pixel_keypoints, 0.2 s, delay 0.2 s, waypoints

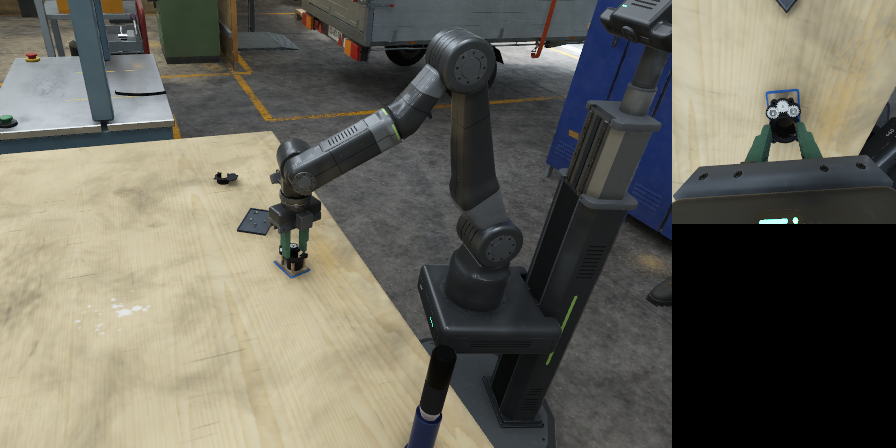R -95 57 1141, -6 84 54, 78 -30 56, 35. Base. Camera 1488, 6 -84 -54

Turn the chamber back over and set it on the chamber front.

R459454488445529486471515493
